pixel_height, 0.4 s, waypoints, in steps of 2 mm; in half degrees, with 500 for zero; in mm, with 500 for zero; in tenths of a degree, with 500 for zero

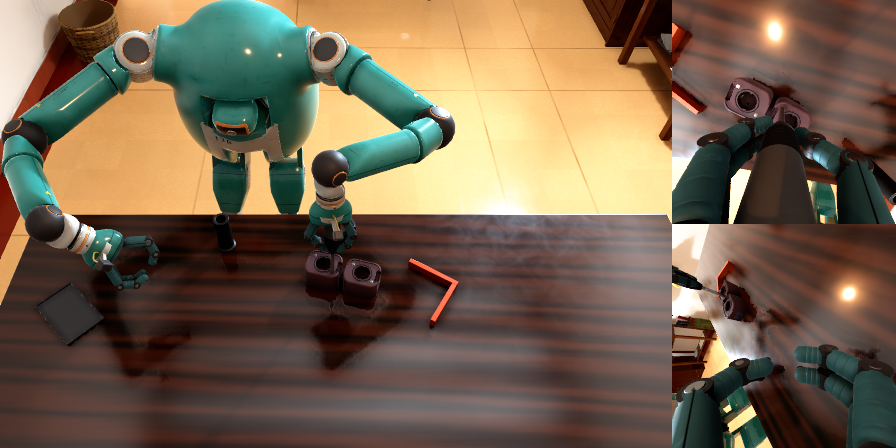R -396 1024 709, 70 71 3, -58 59 -56, 20, tips 0 -19 130, 12 18 131, -12 18 131. L -3 1004 767, 1 100 -1, -99 0 -17, 23, tips 0 19 145, 12 -20 147, -12 -23 147. Base. Camera 1935, 1 77 64, 100 -1 0

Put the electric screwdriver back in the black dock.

R151269455500500500501t500500500i500500500m500500500 L335243466502500509485t500483493i500516494m500516495 B500500500
